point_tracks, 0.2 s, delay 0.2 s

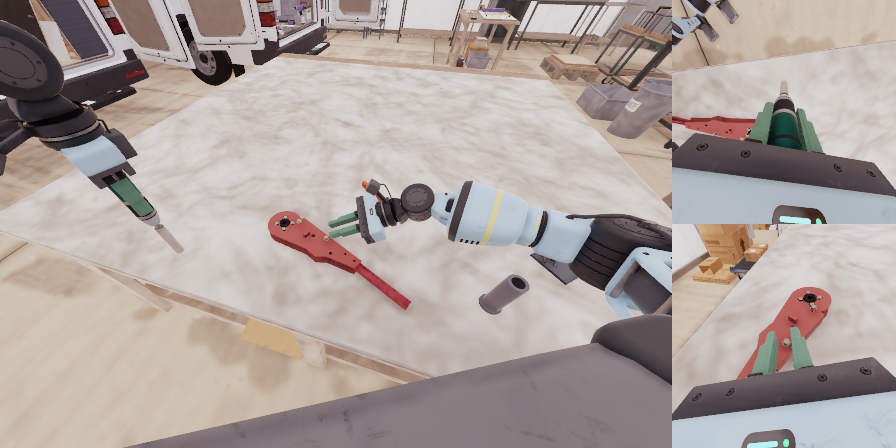R -4 13 568, -90 28 33, -7 -84 53, 19. L -347 -37 391, 0 66 75, -79 -46 40, 30. Base. Head -10 49. Camera 519, 0 -65 -76
0: (379.0, 214.0, 0.528)
1: (333.8, 234.8, 0.557)
2: (332.8, 221.5, 0.578)
10: (76.5, 136.7, 0.301)
11: (130.0, 195.9, 0.401)
12: (142.7, 208.0, 0.381)
base: (0.000, 0.000, 0.000)
head: (-0.176, 0.857)

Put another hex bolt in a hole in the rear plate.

0: (405.8, 209.4, 0.507)
1: (362.4, 235.5, 0.557)
2: (356.7, 221.6, 0.560)
10: (76.0, 136.2, 0.300)
11: (133.3, 199.1, 0.395)
12: (138.4, 203.9, 0.387)
